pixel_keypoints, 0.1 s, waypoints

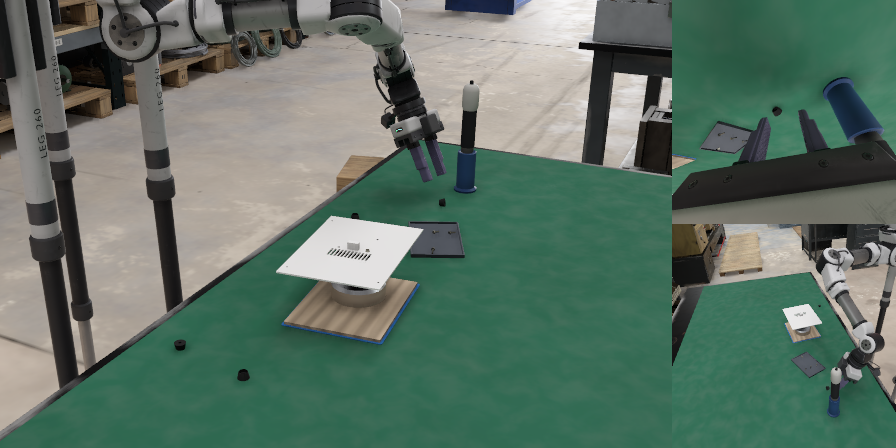R 199 -105 1750, 35 93 9, 64 -31 70, 40. Base. Camera 670, -1 -92 -40

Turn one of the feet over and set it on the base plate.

R582356478597445483609431487 B500500500
